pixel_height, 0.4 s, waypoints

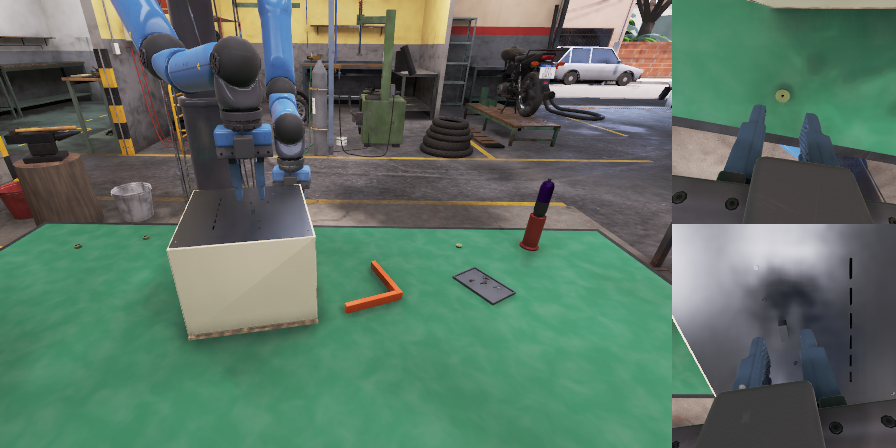R -160 248 605, 0 100 0, -98 0 -19, 30. L -112 404 854, 1 100 -1, -100 1 -1, 33. Base. Camera 492, 0 46 89, 100 -1 0

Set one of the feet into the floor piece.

L294231017500500500495 B500500500
